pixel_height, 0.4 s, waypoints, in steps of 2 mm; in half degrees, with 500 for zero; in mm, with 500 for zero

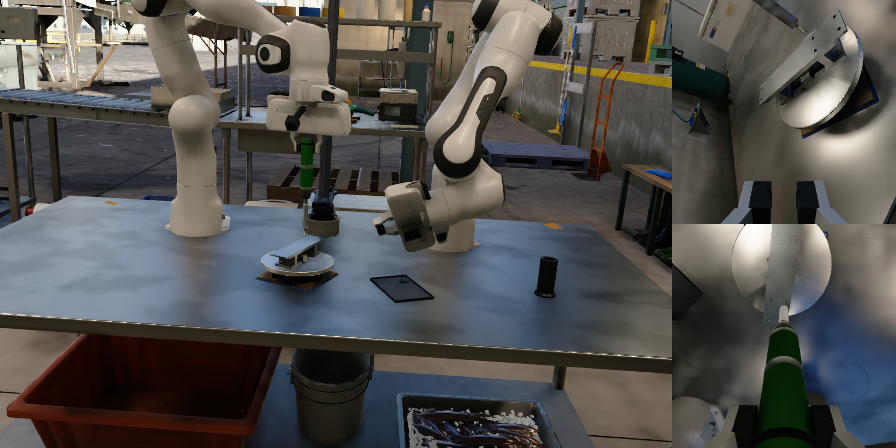R -58 243 1542, 0 100 1, -94 0 33, 30. L 120 404 1454, -93 36 7, 34 78 52, 14. Camera 1309, 1 27 96, 100 -4 0

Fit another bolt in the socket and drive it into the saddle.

R306148531500500500471 L383229448437529486503
